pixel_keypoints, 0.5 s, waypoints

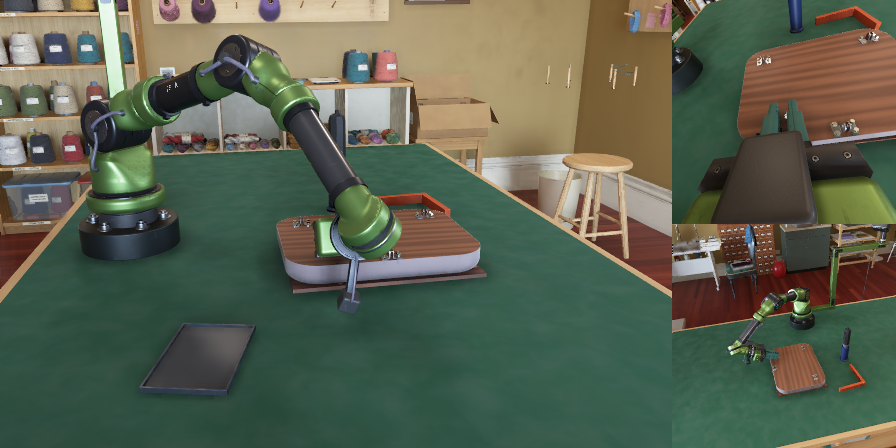R 4 27 912, -16 11 98, 98 -6 16, 14. Camera 375, -1 -95 -32

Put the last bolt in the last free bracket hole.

R518526500493530501512528500
